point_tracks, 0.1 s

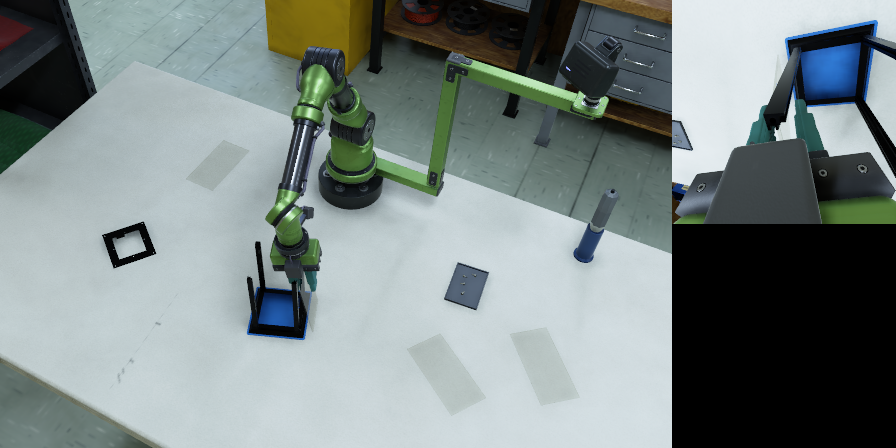R -67 126 1472, 15 65 74, -98 2 18, 26. Camera 1326, 1 -65 -76
0: (293.0, 246.9, 1.383)
1: (314.3, 282.3, 1.468)
2: (293.2, 282.3, 1.477)

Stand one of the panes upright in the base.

0: (292.5, 247.1, 1.383)
1: (308.3, 282.3, 1.471)
2: (299.1, 282.3, 1.474)
